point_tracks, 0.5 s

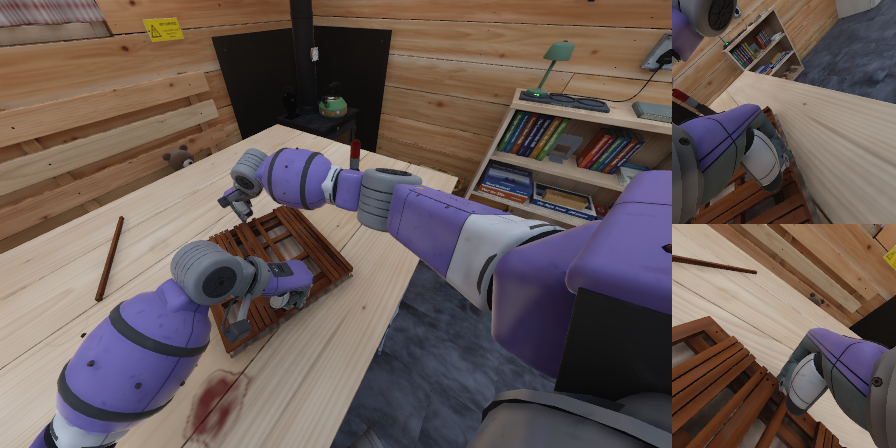R -265 -14 651, 0 70 71, -77 -45 45, 0, tips 21 44 80, 17 49 125, 6 44 75, -10 40 66. L -79 166 471, -1 71 71, -81 41 -42, 0, tips 21 -44 80, 18 -47 124, 6 -44 74, -10 -40 66. Base. Head -37 45. Camera 500, 0 -70 -71
0: (229.8, 183.9, 0.565)
1: (245.7, 219.6, 0.646)
2: (241.7, 216.6, 0.655)
3: (0.021, 0.044, 0.080)
4: (0.017, 0.049, 0.125)
5: (0.006, 0.044, 0.075)
6: (-0.010, 0.040, 0.066)
10: (289.9, 270.0, 0.386)
11: (293.4, 304.5, 0.467)
12: (301.8, 299.2, 0.475)
13: (0.021, -0.044, 0.080)
14: (0.018, -0.047, 0.124)
15: (0.006, -0.044, 0.074)
16: (-0.010, -0.040, 0.066)
base: (0.000, 0.000, 0.000)
head: (-0.644, 0.789)

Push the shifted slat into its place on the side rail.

0: (230.0, 183.9, 0.565)
1: (245.9, 219.6, 0.646)
2: (241.8, 216.6, 0.655)
3: (0.021, 0.044, 0.081)
4: (0.017, 0.047, 0.125)
5: (0.006, 0.043, 0.075)
10: (290.0, 269.9, 0.385)
11: (293.5, 304.4, 0.466)
12: (301.9, 299.1, 0.475)
14: (0.017, -0.048, 0.125)
16: (-0.010, -0.041, 0.066)
